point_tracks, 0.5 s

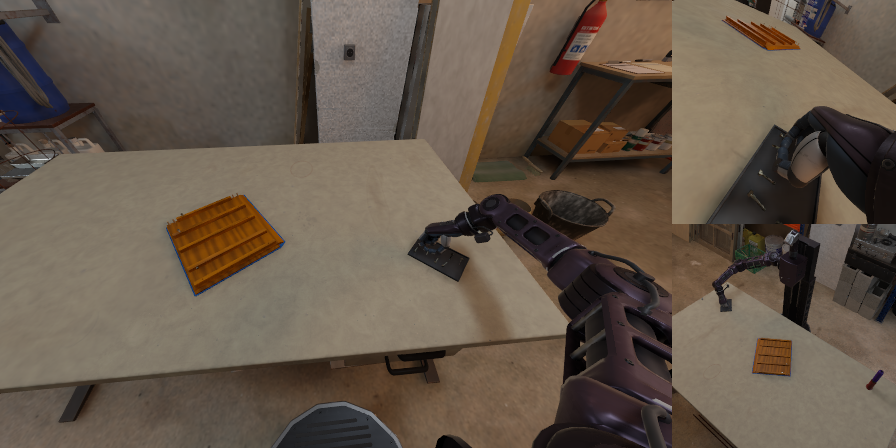R 264 82 660, -18 84 51, -82 -41 40, 0, tips 15 34 89, 16 45 91, 5 37 56, -9 35 50, -18 34 45. Base. Head -5 45. Camera 547, 0 -70 -71
0: (444.3, 215.5, 0.599)
1: (430.2, 253.1, 0.656)
2: (423.4, 249.8, 0.664)
3: (0.015, 0.034, 0.089)
4: (0.016, 0.045, 0.091)
5: (0.005, 0.037, 0.056)
6: (-0.009, 0.035, 0.050)
7: (-0.018, 0.034, 0.045)
base: (0.000, 0.000, 0.000)
head: (-0.091, 0.794)

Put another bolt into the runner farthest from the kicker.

0: (445.5, 213.9, 0.594)
1: (431.2, 251.8, 0.651)
2: (424.3, 248.6, 0.659)
3: (0.015, 0.036, 0.088)
4: (0.016, 0.043, 0.090)
